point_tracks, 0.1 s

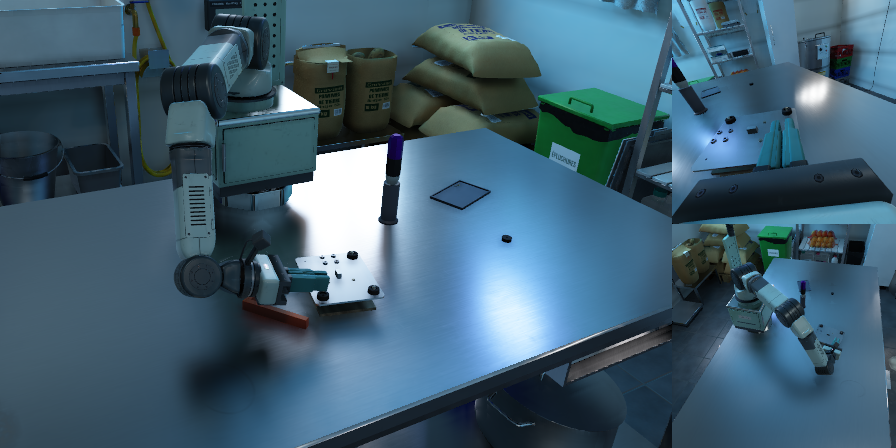R -28 103 1260, 92 6 38, 31 45 -84, 6. Camera 749, 6 -88 -46
0: (255.7, 277.7, 1.215)
1: (317.5, 276.1, 1.271)
2: (321.7, 283.6, 1.249)

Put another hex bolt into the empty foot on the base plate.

0: (255.6, 278.6, 1.216)
1: (318.0, 277.9, 1.269)
2: (321.1, 283.6, 1.253)
